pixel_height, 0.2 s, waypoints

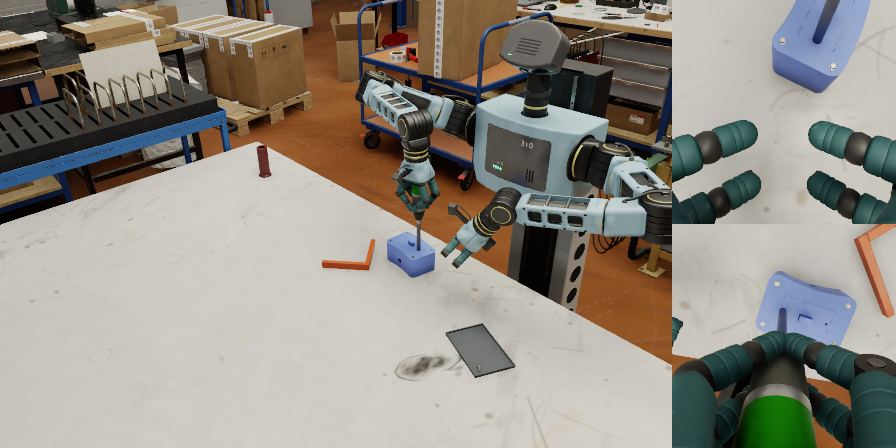R 166 733 1313, 4 100 0, -75 2 66, 0, tips 20 -4 125, 19 6 126, -19 10 128, -19 -15 130. L 240 823 1214, -44 81 39, 59 -6 81, 27, tips 19 21 109, 19 -22 109, -19 -22 109, -19 23 109. Base. Camera 929, -3 51 86, 100 6 0

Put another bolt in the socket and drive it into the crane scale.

R411202196485500491500t498514491i500473480m500469477r500537474 L455264101507450472482t500493500i500508500m500508500r500492500 B500500500
